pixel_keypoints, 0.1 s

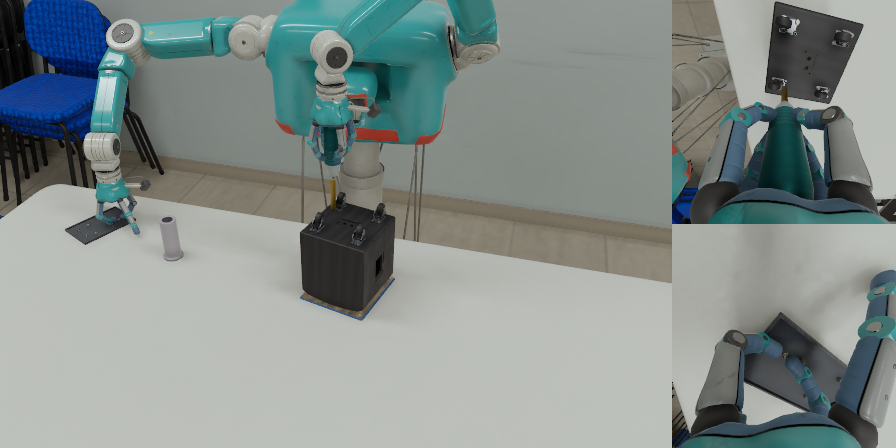R -564 -9 1725, 1 84 55, -73 38 -57, 10, tips 0 -12 111, 95 0 109, 0 12 111, -96 0 109. L -7 -145 1365, 1 84 54, 44 48 -75, 26, tips 0 20 122, 20 0 122, 0 -20 122, -21 0 122. Base. Camera 1693, -1 -84 -55

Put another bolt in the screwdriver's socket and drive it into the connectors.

R275433500290490501277498499t500500501i500500500m500501501r501500500 L495316502500402507493392498t500470480i459504465m501539468r541504464 B500500500
